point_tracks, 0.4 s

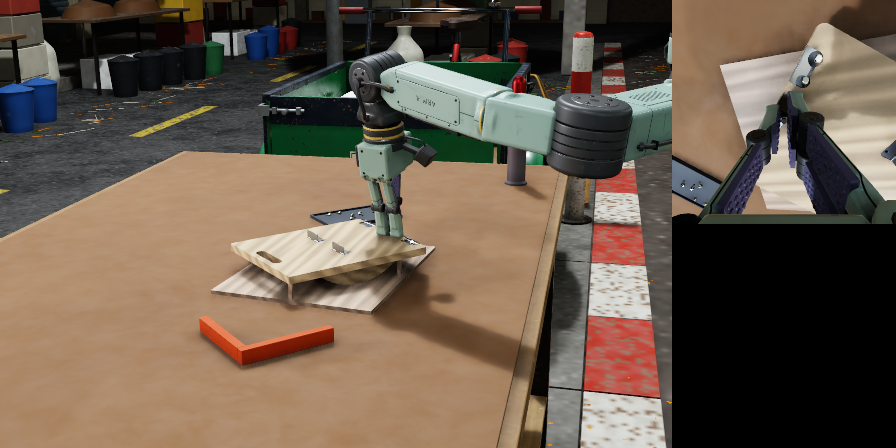R 91 0 1498, 11 91 40, -53 39 -75, 6. Base. Camera 483, -2 -96 -28
0: (384.8, 153.5, 1.450)
1: (394.9, 220.1, 1.507)
2: (387.2, 226.4, 1.488)
base: (0.000, 0.000, 0.000)

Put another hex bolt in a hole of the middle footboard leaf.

0: (384.5, 155.0, 1.448)
1: (393.8, 222.3, 1.504)
2: (387.6, 227.3, 1.489)
